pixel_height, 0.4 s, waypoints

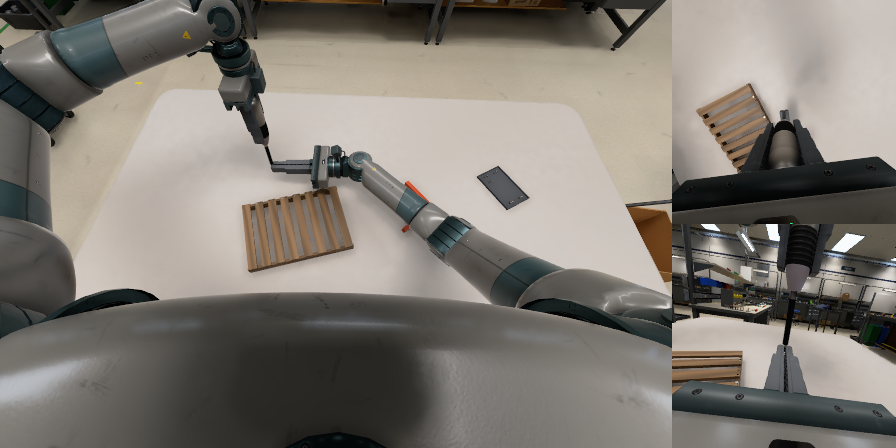R -185 614 476, -100 7 5, 6 1 100, 2. L -194 474 477, 0 100 -1, 6 1 100, 36. Base. Camera 706, 0 91 42, 100 0 0

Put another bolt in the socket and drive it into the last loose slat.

R275165094500500501502 L260133228501501500465 B500500500
